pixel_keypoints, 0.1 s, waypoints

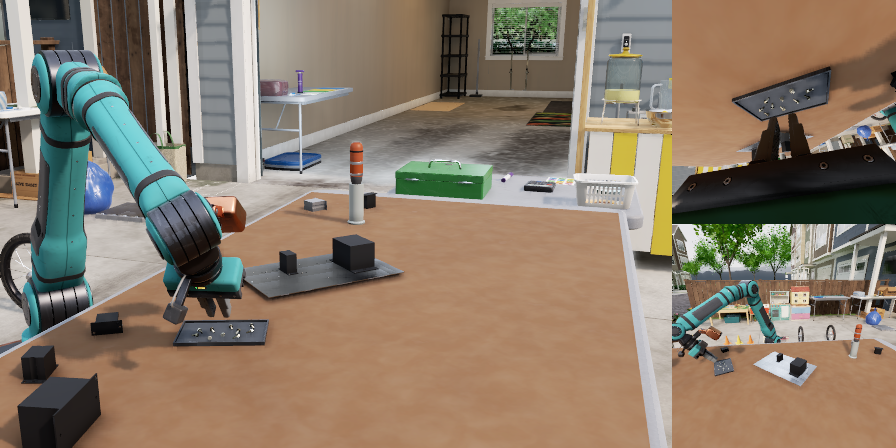R -189 136 1148, 8 58 81, -99 -2 11, 14. Camera 475, 0 -97 -25

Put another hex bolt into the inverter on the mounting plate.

R366585504396633509372632510
